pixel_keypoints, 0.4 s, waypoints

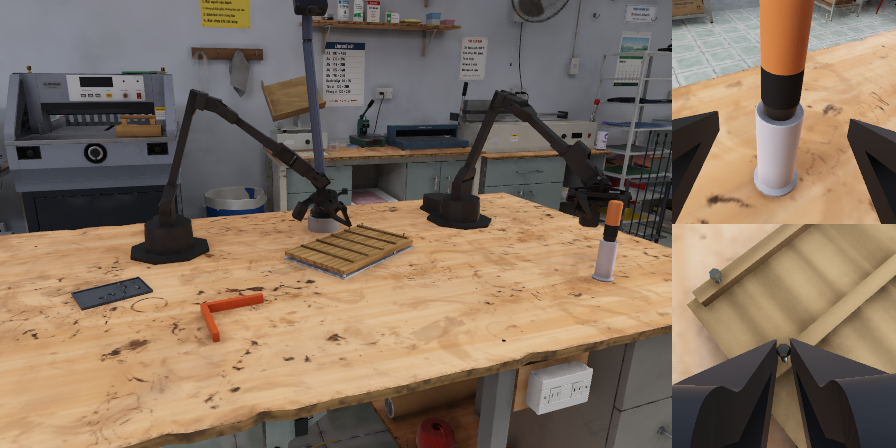R 34 -1 1446, 57 74 36, 21 30 -93, 6. L 671 -16 1215, -25 59 -77, -96 -9 25, 63. Camera 1230, 1 -96 -29

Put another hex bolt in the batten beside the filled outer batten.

R487454501509499498511502504 L758450500
